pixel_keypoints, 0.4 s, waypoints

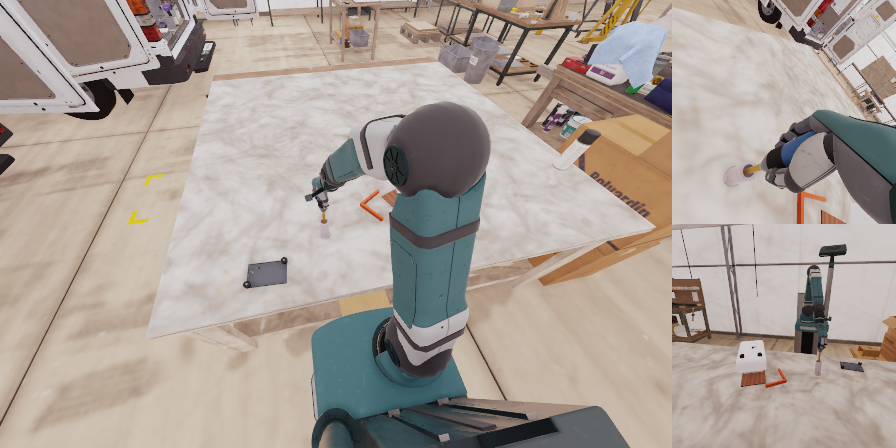R -47 -76 793, 6 63 77, -42 -69 60, 28, tips 15 25 124, 23 68 125, 5 68 125. Base. Camera 800, 0 -59 -80

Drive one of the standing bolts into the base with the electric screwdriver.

R467411408476461425471452415t502530489i498485495m500487495
